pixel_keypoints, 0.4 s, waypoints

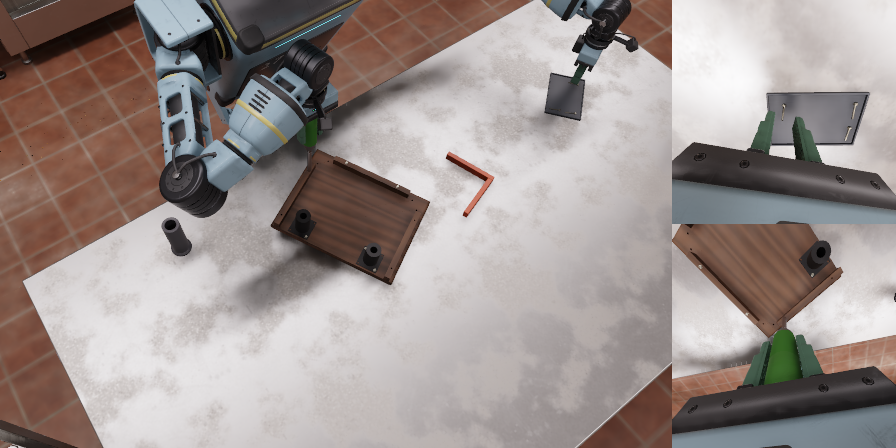R -56 -196 1233, -3 47 88, -81 50 -29, 33. L 659 -405 1555, -1 48 88, -50 75 -42, 26. Base. Camera 1961, 1 -48 -88

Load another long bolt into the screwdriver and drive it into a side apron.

R472304498477359493469365501 L756229504737284505740273502 B500500500
